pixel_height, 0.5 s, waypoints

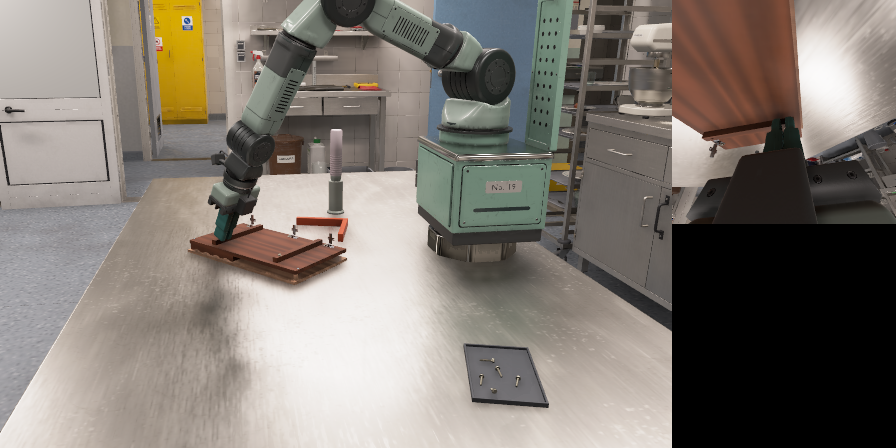R -241 388 1216, -33 91 25, -60 0 -80, 6. Camera 443, 0 29 96, 100 0 0

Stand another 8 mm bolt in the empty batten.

R222232052500500500497
